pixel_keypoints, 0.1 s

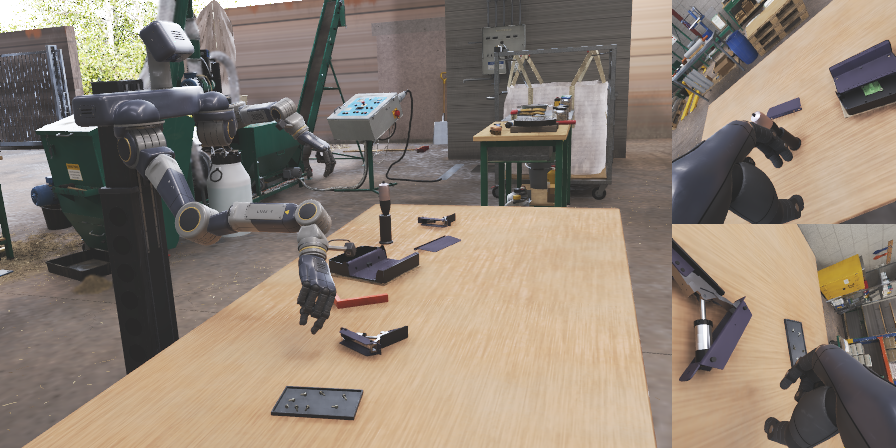R -55 208 1345, -34 94 2, 46 18 -87, 23, tips 15 21 124, 15 73 126, 6 43 75, -10 40 66, -21 39 60. L -58 -170 2128, 6 97 24, -96 -1 29, 40, tips 15 -19 124, 24 -74 125, 7 -74 125, -10 -40 66, -21 -39 59. Base. Camera 580, -6 -97 -23

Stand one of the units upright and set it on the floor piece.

R493567500470643498477651502t500500500i499500500m500500500r500499499l500499499 L480368500475422499489422501t500500500i500501500r500500499l500500500 B523498522
